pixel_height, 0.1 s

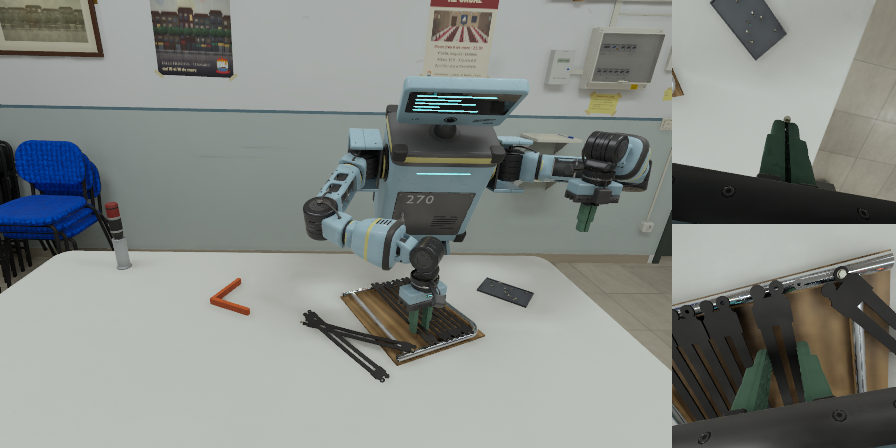R 228 620 821, 1 100 0, -91 1 -41, 27. L 654 379 932, 0 100 0, 100 0 2, 2. Base. Camera 654, 1 38 92, 100 -2 0

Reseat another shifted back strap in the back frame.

R421322048501500497490 L582226275500500500498 B500500500
